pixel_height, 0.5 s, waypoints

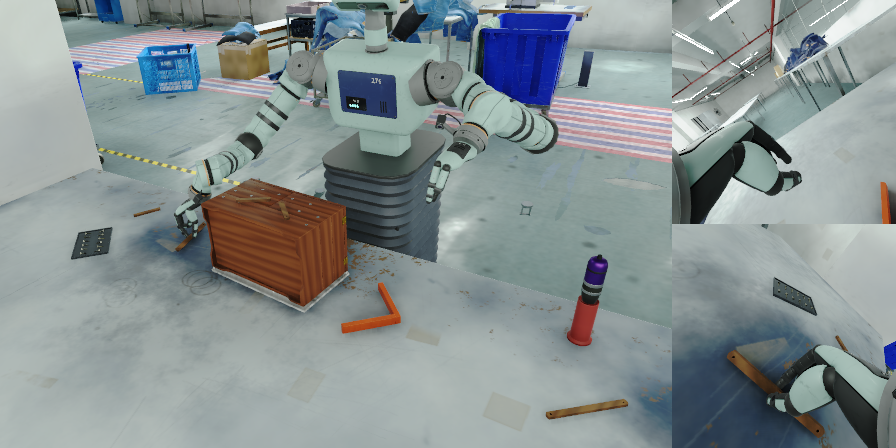R -449 737 1281, 9 98 -18, -95 14 27, 3, tips 13 28 105, 13 50 105, 5 37 63. L 164 434 867, -36 92 -14, 42 29 86, 6, tips 13 -26 104, 13 -52 105, 5 -36 62. Base. Camera 750, -2 49 87, 100 4 0

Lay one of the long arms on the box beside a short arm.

R191233013503501509498t499506500i500496500m500500500 L431196316500500500499t500500500i500500501m500500500 B500500500
